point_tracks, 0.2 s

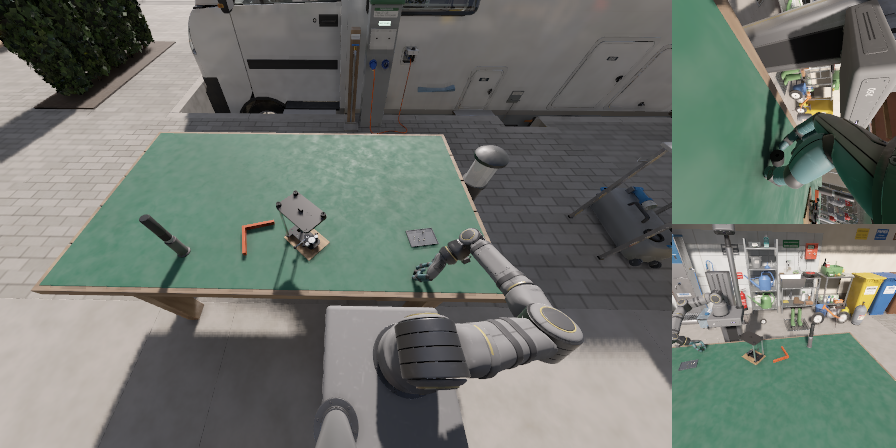R 296 177 822, -49 22 84, -53 69 -49, 17, tips 13 19 104, 13 60 105, 5 37 62. Base. Head 1 55. Camera 786, 0 -58 -82
0: (445.3, 269.7, 0.721)
1: (417.4, 267.3, 0.831)
2: (413.9, 275.4, 0.813)
3: (0.013, 0.019, 0.104)
4: (0.013, 0.060, 0.105)
5: (0.005, 0.037, 0.062)
base: (0.000, 0.000, 0.000)
head: (0.019, 0.958)

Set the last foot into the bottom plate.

0: (439.9, 264.5, 0.718)
1: (417.2, 266.8, 0.831)
2: (413.6, 274.9, 0.813)
3: (0.013, 0.018, 0.104)
